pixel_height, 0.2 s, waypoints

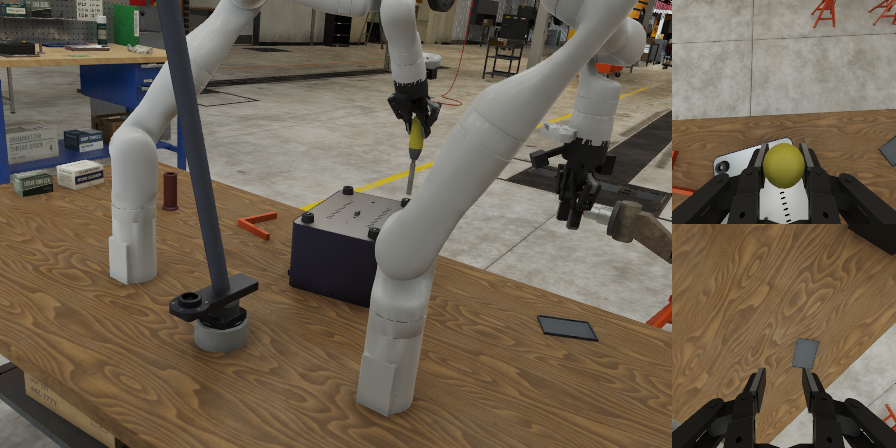R 474 335 1073, 0 100 0, -5 0 100, 41. L 222 268 1433, 31 86 40, 79 0 -61, 34. Camera 627, 3 35 94, 100 -10 0

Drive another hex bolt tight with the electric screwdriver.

L416128353500500500467
